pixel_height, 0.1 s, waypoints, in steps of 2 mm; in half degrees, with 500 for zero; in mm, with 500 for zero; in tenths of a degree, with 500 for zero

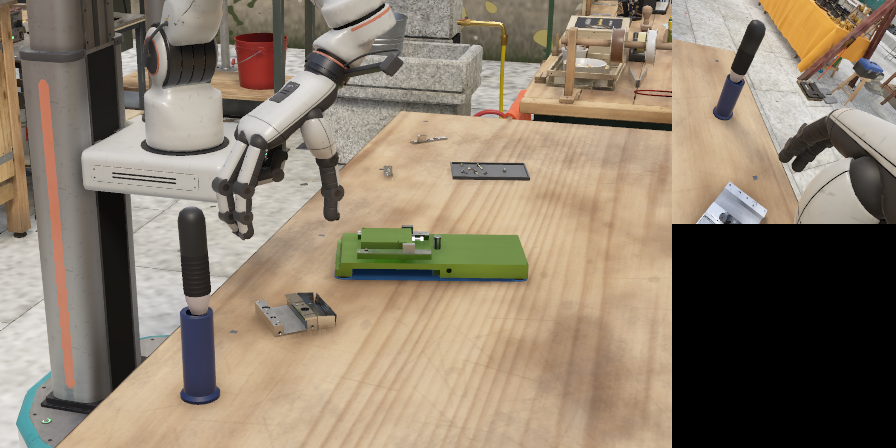R -66 509 1435, 4 100 -8, -88 0 -47, 112, tips 22 0 177, 34 133 178, 9 133 178, -14 57 94, -30 56 85. Base. Camera 1415, 0 34 94, 100 0 0

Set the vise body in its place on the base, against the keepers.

R289236435505513502501t500500500i500501500m500500500r499500502l500500500 B500499500
